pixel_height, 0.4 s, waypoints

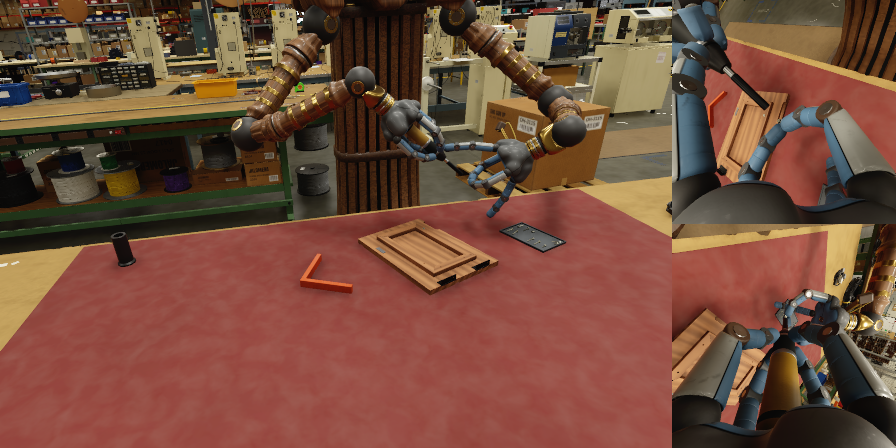R 261 347 1145, 73 69 -2, 45 -50 -74, 25, tips 0 -22 178, 23 -1 178, 2 22 178, -21 1 179. L 369 449 1136, -80 55 23, 22 -9 97, 0, tips 0 8 163, 126 0 172, 0 -8 163, -125 0 172. Base. Camera 589, -2 44 90, 100 5 0

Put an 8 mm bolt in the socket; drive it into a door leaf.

R432149243500500500485t500528482i463500475m498464476r538498473 L463177155500500500500t500498499i503500498m500503498r495500497 B500500500
